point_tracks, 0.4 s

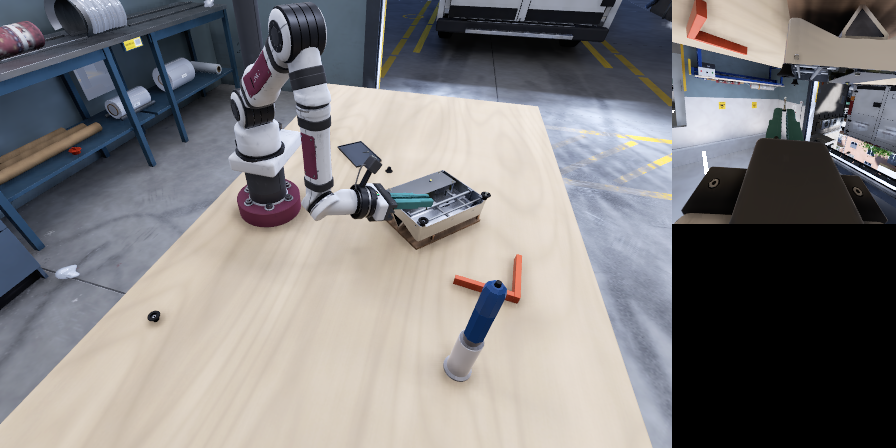R 194 -51 732, 92 -4 39, -33 -62 72, 6. Camera 591, 0 -75 -66
0: (376.0, 200.4, 0.685)
1: (427.2, 203.0, 0.722)
2: (421.0, 196.2, 0.741)

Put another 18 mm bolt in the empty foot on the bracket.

0: (374.3, 207.2, 0.697)
1: (424.7, 209.4, 0.734)
2: (419.0, 202.8, 0.751)
